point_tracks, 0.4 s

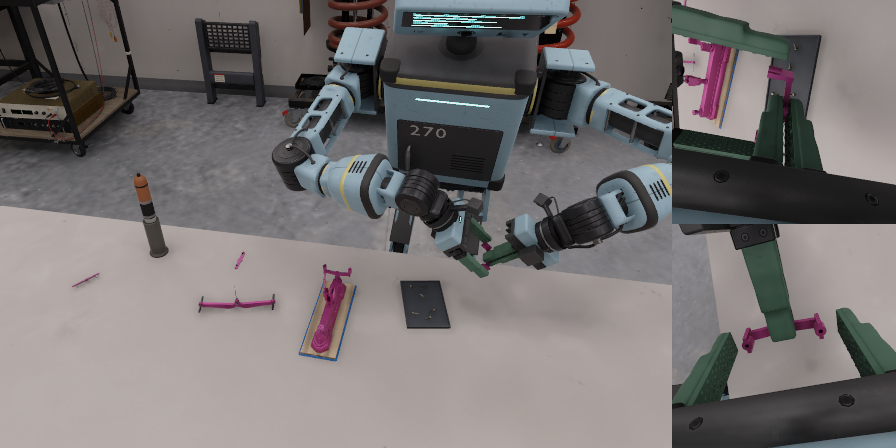R 307 63 1073, 72 59 36, -26 71 -66, 85. L 325 72 1078, -65 38 66, 72 59 36, 4. Base. Camera 861, 0 -80 -60
0: (445.2, 219.0, 1.030)
1: (483.6, 235.1, 1.108)
2: (480.2, 272.7, 1.039)
10: (542.1, 236.9, 0.998)
11: (493.3, 260.6, 1.082)
12: (486.3, 254.0, 1.073)
base: (0.000, 0.000, 0.000)

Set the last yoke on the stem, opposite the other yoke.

0: (445.3, 219.1, 1.031)
1: (483.1, 242.0, 1.095)
2: (481.0, 265.2, 1.053)
10: (542.3, 236.9, 0.998)
11: (492.9, 260.1, 1.082)
12: (487.0, 254.7, 1.074)
